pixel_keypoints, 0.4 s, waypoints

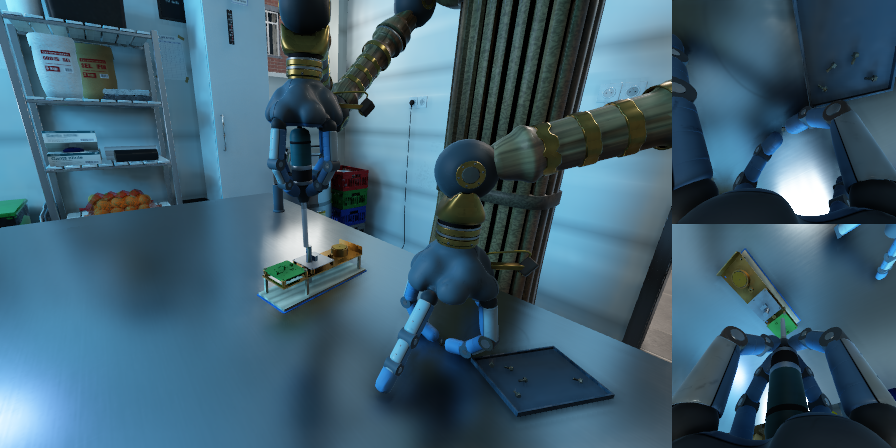R -61 -67 567, -5 95 32, -61 22 -76, 21, tips 0 -20 175, 21 0 174, 0 21 175, -20 -1 175. L 172 196 505, -1 95 32, 67 24 -70, 13, tips 0 16 163, 146 0 158, 0 -17 163, -146 0 158. Base. Camera 345, 1 -95 -32

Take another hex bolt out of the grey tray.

R467340499470442490461444510t502520487i471499480m501467475r527501482 L613579500609682510599672491t500491500i500500500m500509500r500500500
